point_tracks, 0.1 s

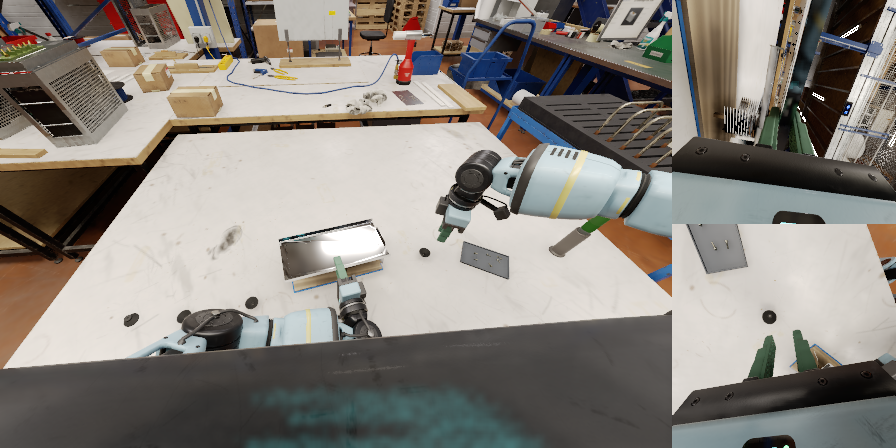R 298 26 625, 0 65 76, -37 70 -61, 26. L 5 112 639, -27 -73 63, 0 -65 -76, 15. Base. Camera 663, 0 -65 -76
0: (459.8, 201.1, 0.534)
1: (442.4, 226.6, 0.638)
2: (441.0, 238.5, 0.611)
10: (349.7, 302.2, 0.564)
11: (336.8, 258.9, 0.626)
12: (336.8, 265.3, 0.652)
base: (0.000, 0.000, 0.000)

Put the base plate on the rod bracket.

0: (459.9, 201.2, 0.533)
1: (442.4, 226.6, 0.638)
2: (441.1, 238.5, 0.610)
10: (350.0, 303.1, 0.565)
11: (337.2, 261.0, 0.632)
12: (337.1, 264.6, 0.648)
